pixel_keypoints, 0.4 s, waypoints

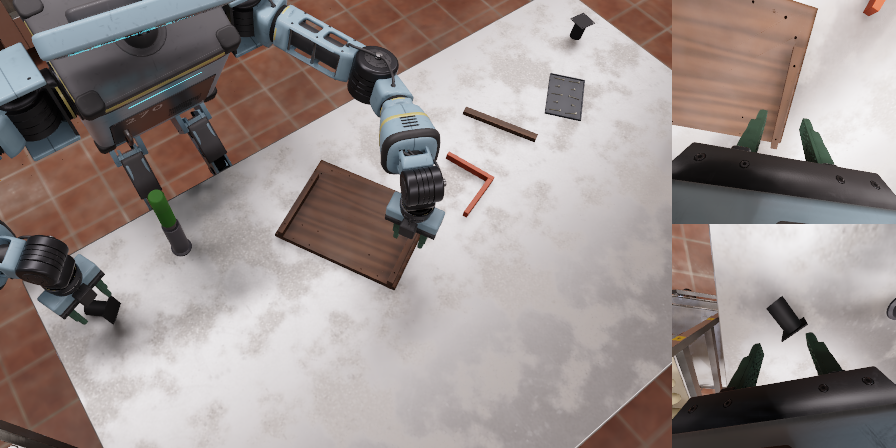R -499 167 1174, 5 49 87, 53 -75 39, 60. L 161 29 1254, 0 48 88, 89 39 -22, 46. Base. Camera 1961, 1 -48 -88

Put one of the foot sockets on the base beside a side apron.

R228579523252638519264589521
